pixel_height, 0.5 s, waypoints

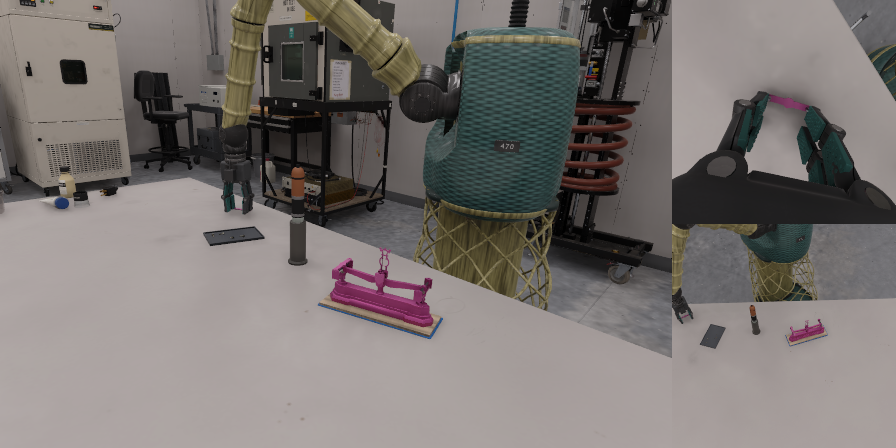R -300 403 1352, 1 100 4, 96 0 -28, 50. Camera 429, 1 32 95, 100 -3 0

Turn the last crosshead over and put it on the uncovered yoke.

R240189119474488497499
